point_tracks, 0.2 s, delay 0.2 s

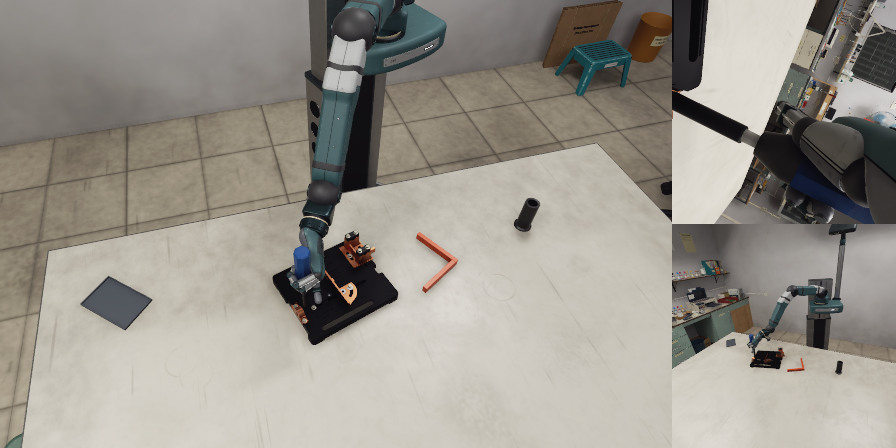R -113 142 1036, -76 65 -5, 57 62 -54, 0, tips 64 96 79, 21 36 84, 5 31 71. Base. Camera 1047, 0 -65 -76
0: (324.9, 252.3, 1.042)
1: (280.4, 285.5, 1.042)
2: (285.2, 292.0, 1.031)
3: (0.064, 0.096, 0.079)
4: (0.021, 0.036, 0.084)
5: (0.005, 0.031, 0.071)
base: (0.000, 0.000, 0.000)

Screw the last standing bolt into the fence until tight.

0: (325.8, 255.5, 1.051)
1: (281.9, 288.7, 1.051)
2: (286.6, 295.1, 1.040)
3: (0.064, 0.096, 0.080)
4: (0.021, 0.035, 0.074)
5: (0.005, 0.034, 0.061)
